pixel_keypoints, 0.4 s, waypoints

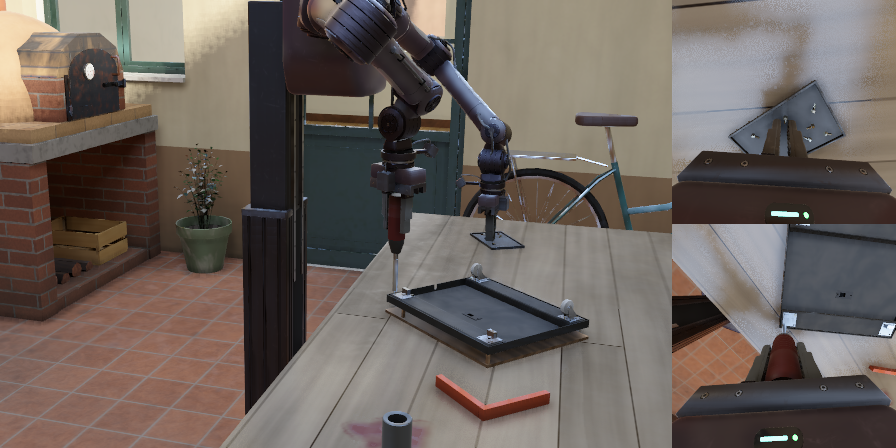R 122 2 1604, -1 96 26, 68 20 -71, 35. L 424 33 2180, 1 97 25, 43 -23 87, 9. Base. Camera 1367, 1 -97 -26

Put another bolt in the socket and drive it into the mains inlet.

R562413501556499493564502508 L654454500654514502651519498 B500500500
